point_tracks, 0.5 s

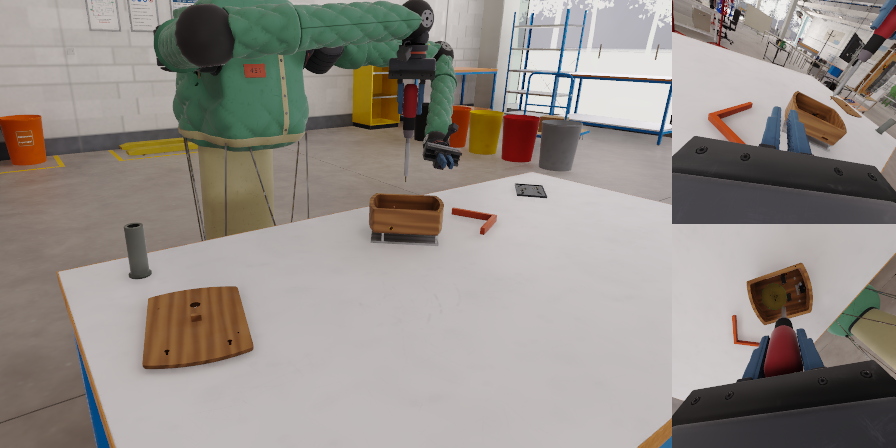R 185 -288 1225, -1 94 34, -98 -7 16, 35. L 333 -179 1462, -2 44 -90, -98 -19 -7, 10. Camera 477, 1 -94 -34
0: (411.8, 57.6, 1.183)
1: (420.0, 108.5, 1.220)
2: (397.7, 107.8, 1.229)
10: (439.5, 151.1, 1.570)
11: (441.6, 162.2, 1.461)
12: (451.3, 164.2, 1.463)

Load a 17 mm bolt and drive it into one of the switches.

0: (406.3, 85.0, 1.162)
1: (407.7, 135.7, 1.201)
2: (399.2, 135.4, 1.205)
10: (448.6, 148.1, 1.610)
11: (466.9, 165.6, 1.516)
12: (474.0, 166.2, 1.531)
